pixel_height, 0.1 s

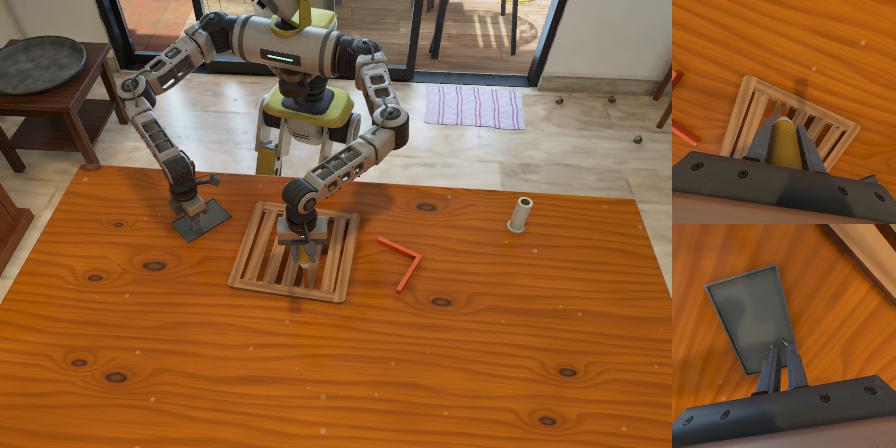R -393 1132 949, 0 100 0, 65 0 -76, 10. L -76 1028 756, 0 100 -3, -100 0 -3, 31. Base. Camera 1171, 0 77 64, 100 0 0

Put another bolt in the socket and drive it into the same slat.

R194222040 L302255144500500500490 B500500500
